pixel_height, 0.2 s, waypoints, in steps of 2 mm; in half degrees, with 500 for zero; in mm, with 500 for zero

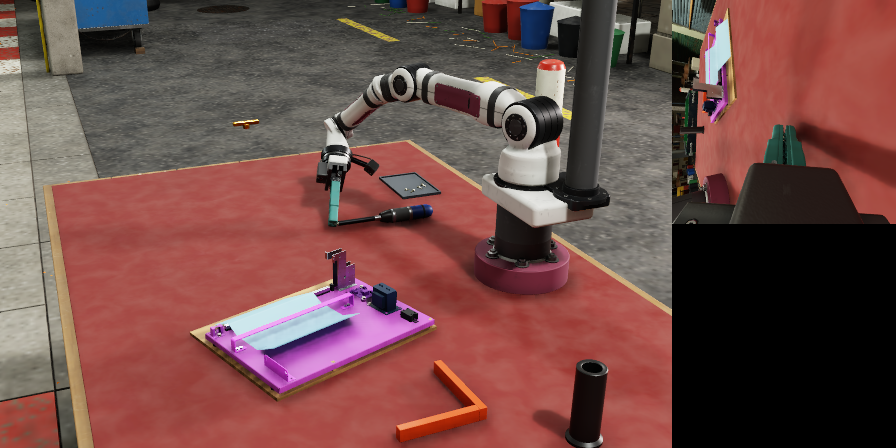R -16 674 1644, -6 57 -82, -14 81 57, 2. Camera 1456, -1 38 92, 100 2 0

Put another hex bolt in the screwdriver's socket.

R333218392515500503498
